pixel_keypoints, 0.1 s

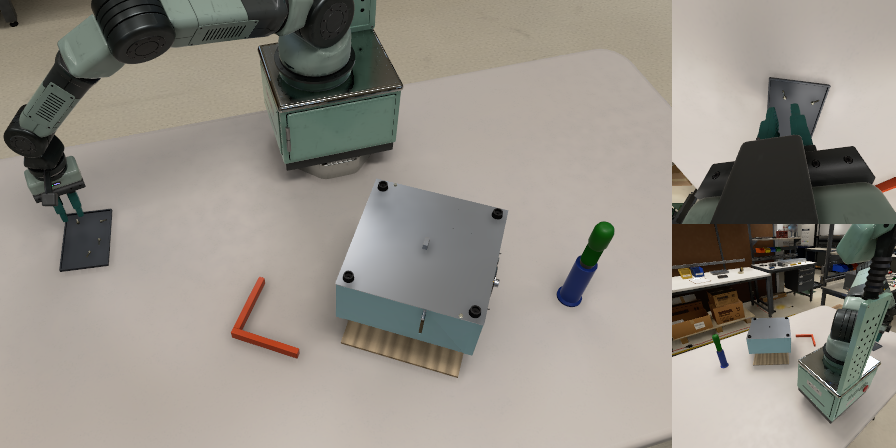R -545 -26 1333, 0 63 78, 89 -35 29, 20. Camera 1085, 0 -62 -78

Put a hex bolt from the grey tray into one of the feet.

R219425504230489505247480504
